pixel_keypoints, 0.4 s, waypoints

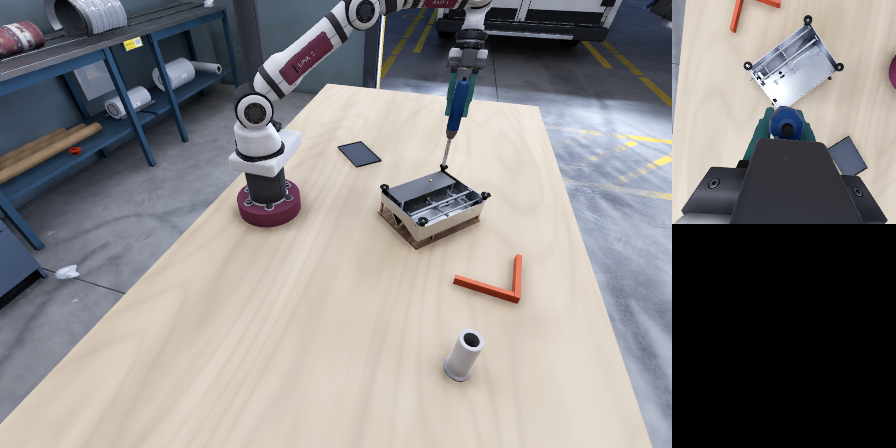R 300 -280 834, -7 93 37, -98 -14 16, 29. Camera 591, 0 -75 -66

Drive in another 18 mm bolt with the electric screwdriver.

R630252499623332502614331498
